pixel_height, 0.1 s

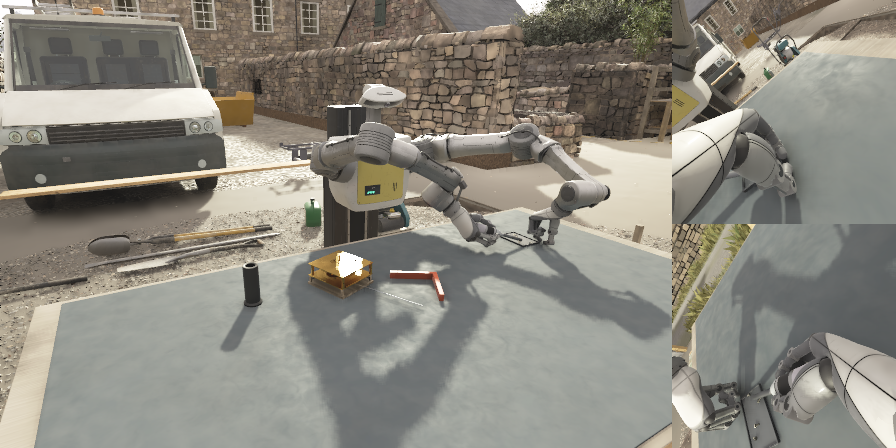R 525 495 1306, 91 30 27, 1 64 -76, 21, tips 16 32 133, 27 69 134, 8 70 134, -11 46 61. L 707 544 1328, 0 100 0, 36 0 -93, 0, tips 18 -38 123, 19 -64 124, 7 -46 80, -11 -44 71. Base. Camera 549, 0 33 94, 100 1 0

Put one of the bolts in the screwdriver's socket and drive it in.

R494232050500500501485t490523492i498491498m500492497r500500501 L541242005500500500501t500500500i500501500m500500500r500500500 B500500500
